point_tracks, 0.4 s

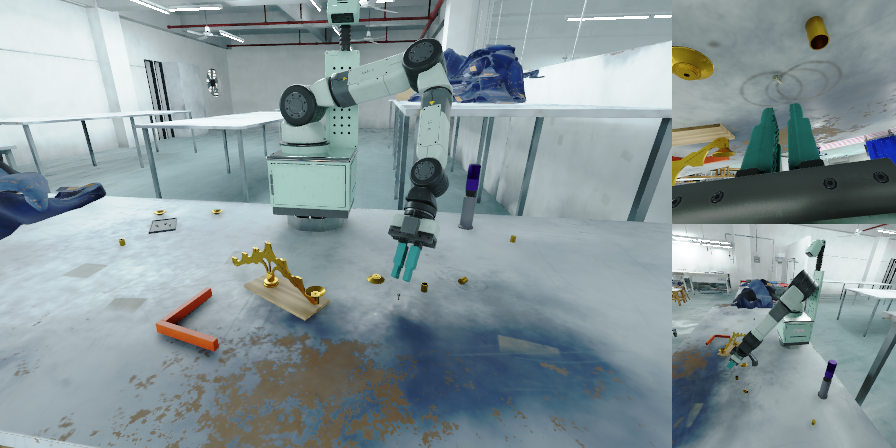R 138 105 680, -32 93 -19, 85 19 -49, 14. Camera 401, 0 -93 -36
0: (416.2, 220.0, 0.703)
1: (393.2, 270.8, 0.689)
2: (408.5, 275.1, 0.672)

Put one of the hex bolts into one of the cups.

0: (415.6, 225.2, 0.712)
1: (392.8, 275.3, 0.694)
2: (408.1, 279.5, 0.677)
